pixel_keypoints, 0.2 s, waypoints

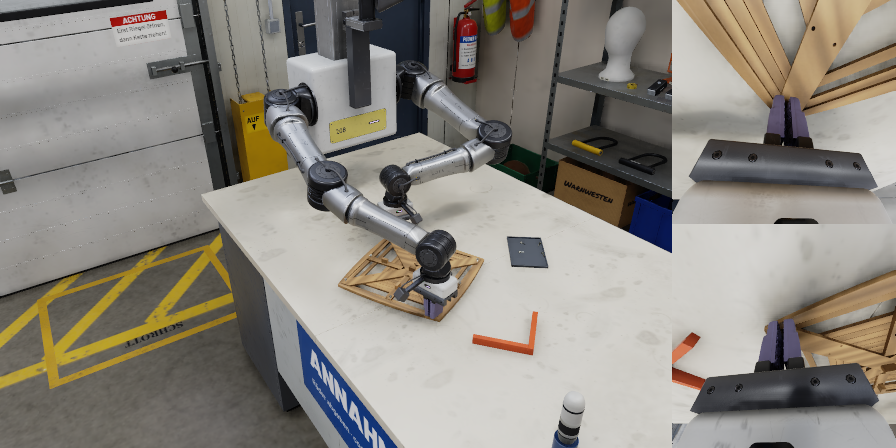R 236 207 1339, 6 86 51, -69 -34 65, 5. L 177 26 1654, 6 86 50, -94 22 -27, 5. Base. Camera 896, -6 -86 -51

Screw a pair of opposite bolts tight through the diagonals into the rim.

R596575510595637510595631509 L558466507555517511561519502 B500500500
